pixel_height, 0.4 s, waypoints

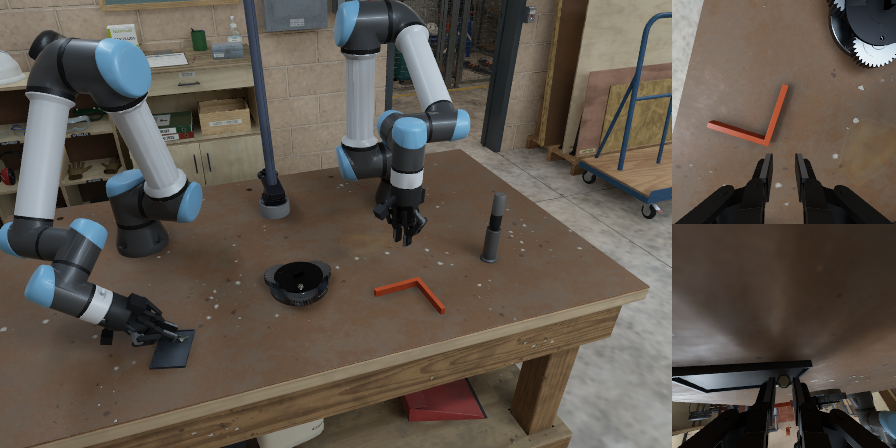R -402 795 829, 69 69 24, -22 -12 97, 19. L 160 673 1034, 0 100 0, -64 0 77, 24. Camera 825, -1 52 85, 100 1 0

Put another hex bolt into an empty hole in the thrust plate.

R165329031501500500481
